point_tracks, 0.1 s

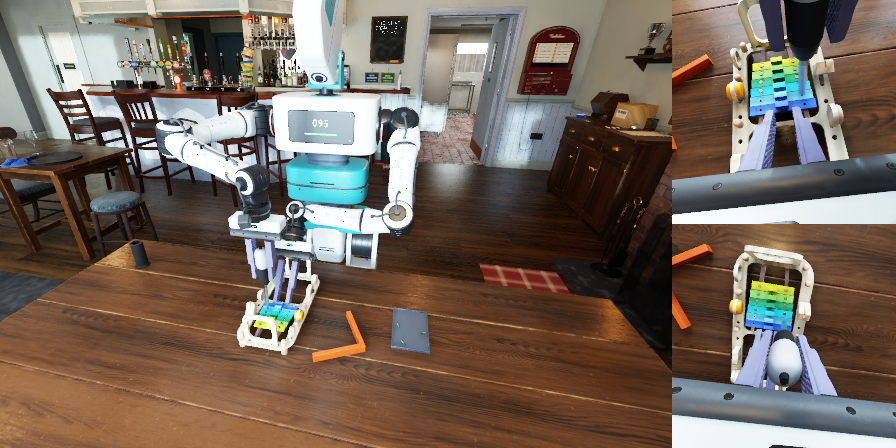R -190 130 841, 0 89 45, -98 -10 19, 34. L -153 213 917, -14 96 -22, -98 -10 19, 25. Base. Camera 644, 1 -89 -45
0: (258.0, 232.3, 0.787)
1: (272.6, 273.6, 0.836)
2: (253.3, 271.0, 0.846)
10: (289.1, 255.8, 0.943)
11: (274.5, 296.0, 0.921)
12: (289.2, 298.2, 0.913)
base: (0.000, 0.000, 0.000)

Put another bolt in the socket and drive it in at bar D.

0: (258.1, 232.2, 0.787)
1: (270.8, 273.3, 0.837)
2: (255.1, 271.1, 0.845)
10: (289.1, 255.8, 0.943)
11: (274.5, 295.9, 0.921)
12: (289.2, 298.2, 0.913)
